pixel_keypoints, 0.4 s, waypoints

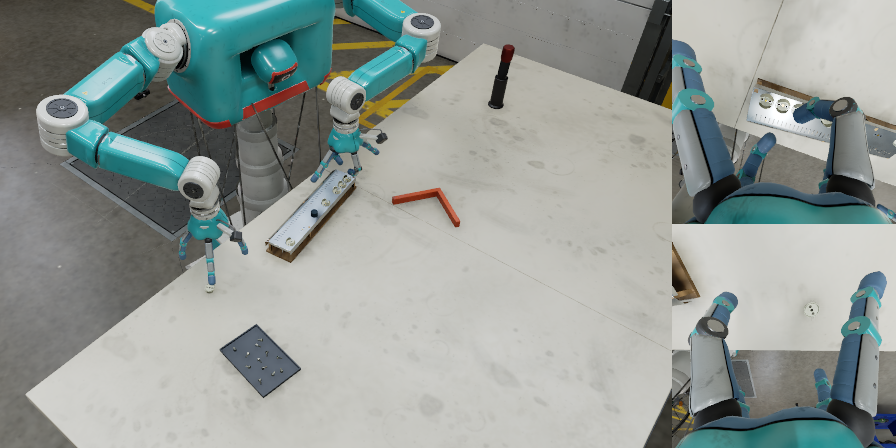R -271 63 1383, -1 71 70, -99 7 -8, 121, tips 0 -68 124, 90 0 114, 0 67 124, -92 0 113. L 23 -138 1564, 0 72 69, 56 58 -60, 30, tips 0 22 111, 96 0 109, 0 -22 111, -93 0 112. Base. Camera 1091, 0 -71 -70

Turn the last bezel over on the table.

R365507497402570486345558507t500500500i504500497m500499500r498500498 L535314531538379531528367528t500500500m500500500r497500497 B500500500
